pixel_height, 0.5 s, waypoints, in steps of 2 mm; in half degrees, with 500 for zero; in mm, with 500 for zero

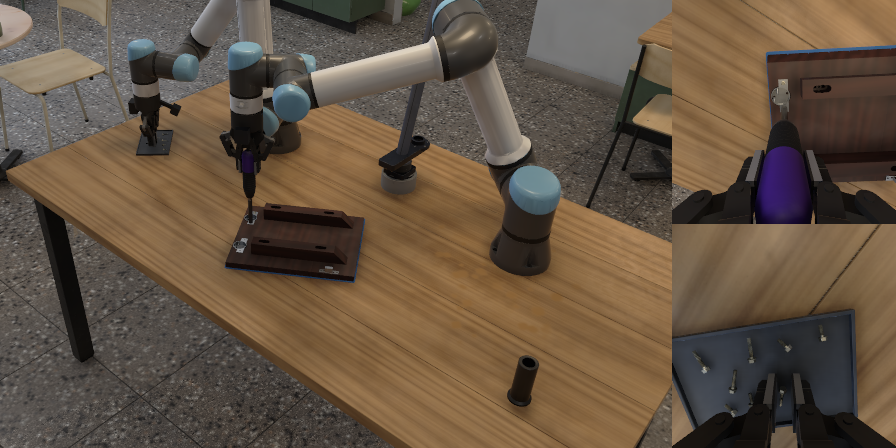R -513 1077 1905, 0 100 0, -7 0 -100, 11. L -178 912 1500, 0 100 -1, 98 0 -18, 31. Camera 1866, 2 59 81, 100 -4 0

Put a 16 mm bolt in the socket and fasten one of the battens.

R146133400 L248165474500500500490
